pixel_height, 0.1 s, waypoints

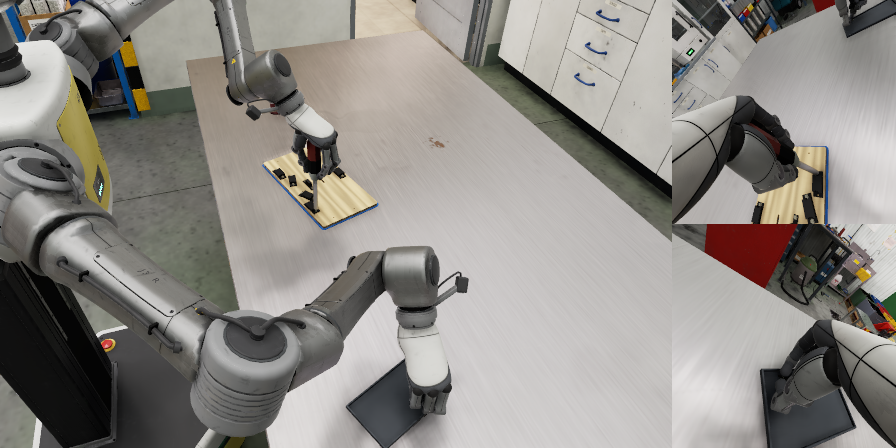R 157 785 426, 3 100 1, 13 1 -99, 0, tips 18 39 122, 19 62 123, 7 47 80, -11 43 71. L -47 660 906, -2 100 4, -92 -4 38, 20, tips 15 -30 134, 25 -66 135, 7 -66 135, -11 -47 60. Base. Camera 794, 0 67 74, 100 0 0

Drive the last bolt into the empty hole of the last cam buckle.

R427394005500500500501t500500500i499501502m500500500r500500500 L314169135500500499485t491469488i498515494m500513494r500500500 B500499500
